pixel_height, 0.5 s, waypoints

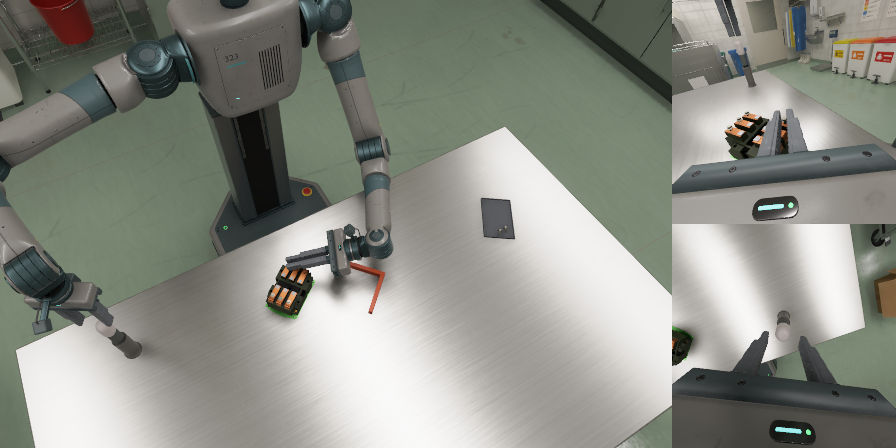R -556 1049 381, 0 100 1, -100 0 2, 56. L -125 1208 606, -96 26 -11, -11 2 99, 11. Base. Camera 1293, 0 85 52, 100 0 0

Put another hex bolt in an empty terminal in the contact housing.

L290263083500500500489 B500500500
